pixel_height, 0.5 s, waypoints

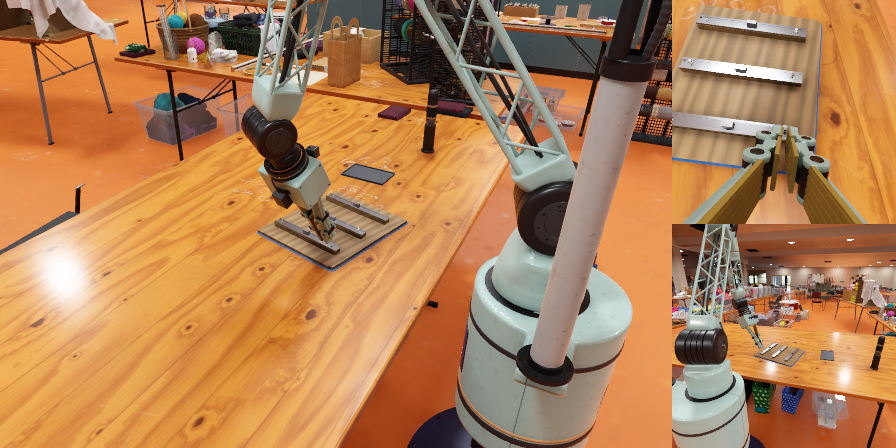R -20 655 1093, 30 88 36, 75 2 -67, 6. Base. Camera 728, 0 50 87, 100 -1 0

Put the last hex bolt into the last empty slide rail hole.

R325236059501500501494
